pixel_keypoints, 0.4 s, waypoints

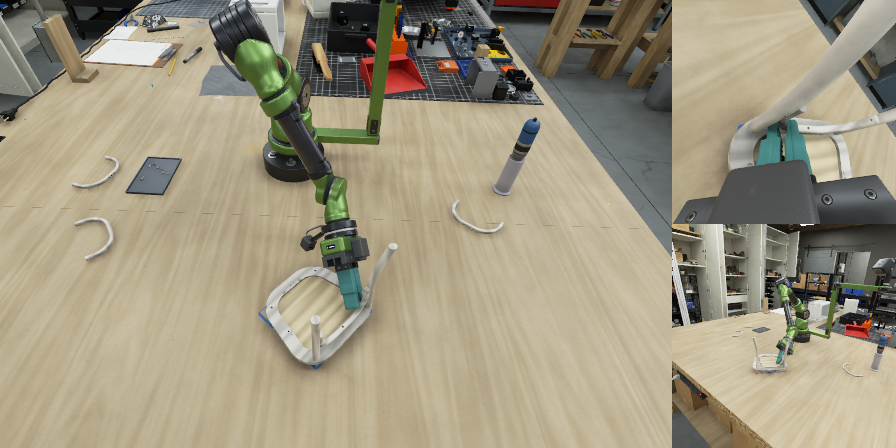R 34 147 693, 20 97 -12, -46 -2 -89, 8. Camera 656, 3 -68 -73

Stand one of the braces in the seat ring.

R504523504519613499515616509
